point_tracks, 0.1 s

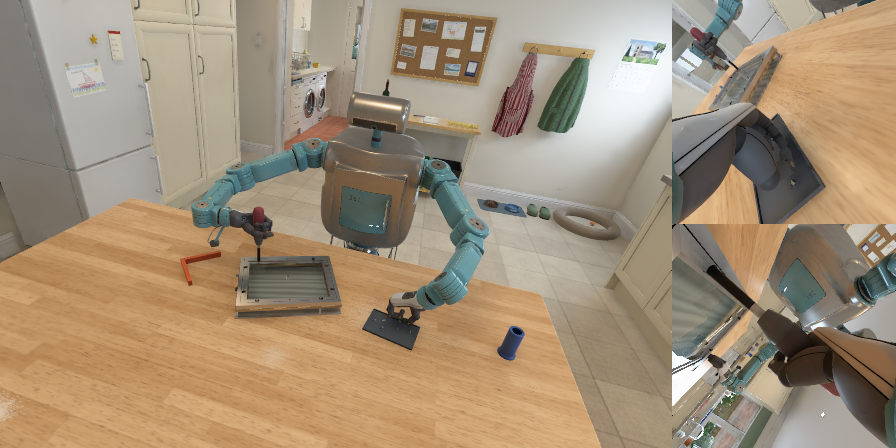R -201 26 1064, 76 40 -51, 64 -33 70, 0, tips 36 62 103, 20 35 71, 6 34 70. L 187 293 1028, -9 87 48, 87 30 -39, 0, tips 18 -39 106, 19 -52 108, 7 -44 67. Base. Camera 1501, 10 -87 -48
0: (244.9, 216.1, 1.125)
1: (267.1, 232.5, 1.057)
2: (272.1, 230.3, 1.071)
3: (0.036, 0.062, 0.103)
4: (0.020, 0.035, 0.071)
5: (0.006, 0.034, 0.070)
10: (405.7, 290.2, 0.970)
11: (401.3, 323.1, 1.024)
12: (394.9, 320.3, 1.032)
13: (0.018, -0.039, 0.106)
14: (0.019, -0.052, 0.108)
15: (0.007, -0.044, 0.067)
base: (0.000, 0.000, 0.000)

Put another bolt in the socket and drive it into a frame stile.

0: (244.9, 216.0, 1.124)
1: (267.1, 232.4, 1.057)
2: (272.1, 230.2, 1.071)
3: (0.034, 0.065, 0.102)
4: (0.022, 0.046, 0.055)
5: (0.006, 0.044, 0.058)
10: (406.3, 288.9, 0.968)
11: (401.8, 322.0, 1.022)
12: (395.4, 319.2, 1.029)
13: (0.018, -0.040, 0.105)
14: (0.019, -0.050, 0.107)
15: (0.007, -0.044, 0.068)
